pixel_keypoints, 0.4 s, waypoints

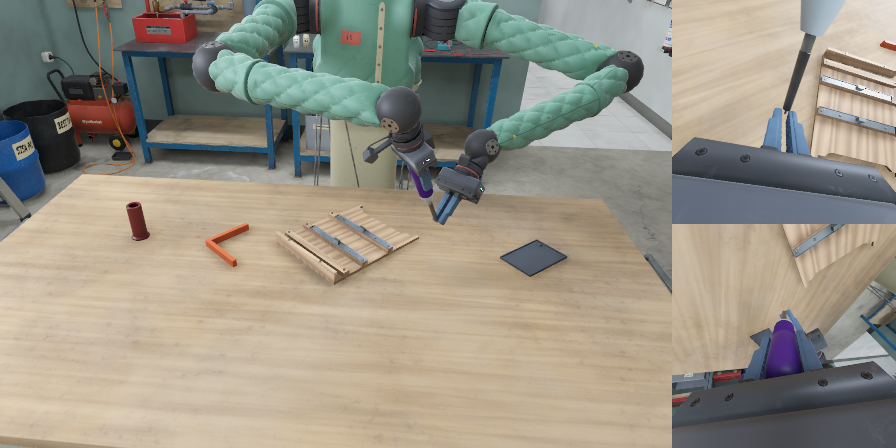R 190 -98 1108, 34 57 75, -45 -61 66, 33. L 257 -15 1235, -52 85 -6, -70 -39 61, 8. Base. Camera 760, 0 -85 -53

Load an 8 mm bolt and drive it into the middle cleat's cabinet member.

R568375501583434511577427491 L636418504605475506617482502 B500499500
